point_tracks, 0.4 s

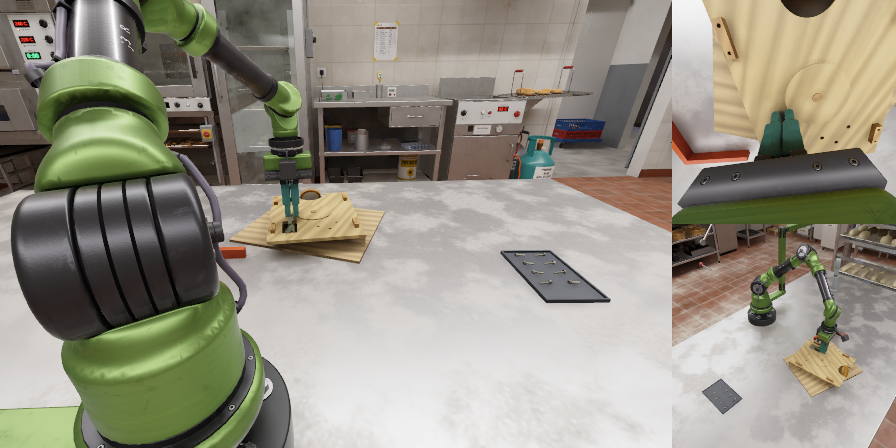R -96 -31 678, 2 92 39, 99 -7 11, 6. Camera 314, -1 -90 -43
0: (286.3, 153.3, 0.631)
1: (284.8, 209.2, 0.676)
2: (296.9, 208.4, 0.679)

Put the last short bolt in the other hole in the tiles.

0: (286.1, 154.1, 0.632)
1: (285.0, 209.8, 0.678)
2: (296.4, 209.1, 0.680)
